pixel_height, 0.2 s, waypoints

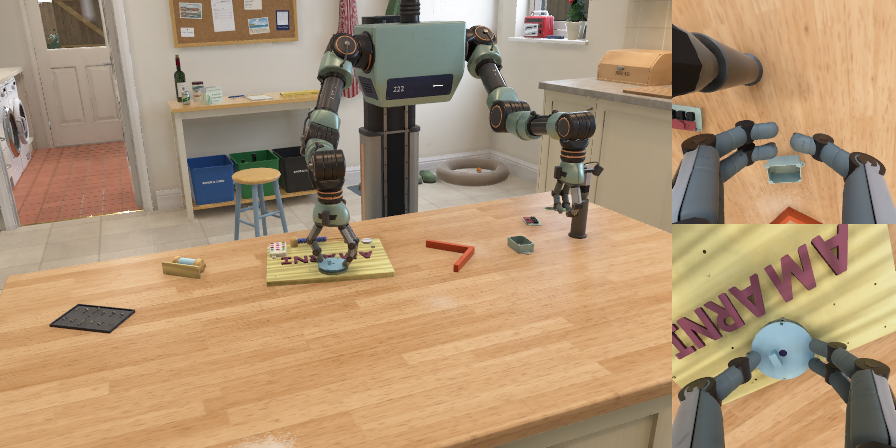R -29 574 1343, 0 100 0, 95 0 -32, 53, tips 0 -35 145, 12 35 147, -12 35 146. L 585 531 1478, 0 100 1, 5 1 -100, 11, tips 0 15 130, 12 -14 131, -12 -14 130. Base. Camera 617, -1 34 94, 100 4 0

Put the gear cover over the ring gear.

R332258042500500500485t500503500i500498500m500497500 L566214086500500500499t500501500i500500500m500501500 B500500500
